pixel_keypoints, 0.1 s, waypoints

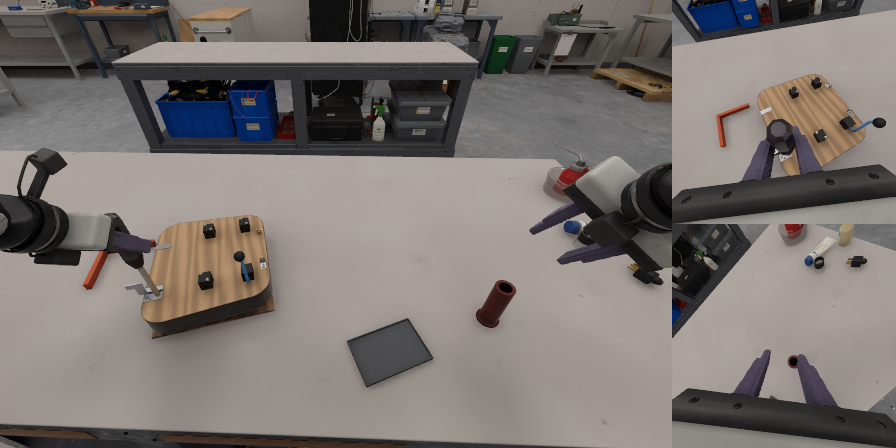R 355 29 482, 6 29 95, 56 78 -28, 50. L -375 40 549, 2 20 98, 100 2 -2, 31. Base. Camera 594, 0 -76 -65

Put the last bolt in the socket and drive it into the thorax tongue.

R777491500700500500731551501 L243518506309534505288533504 B500500500
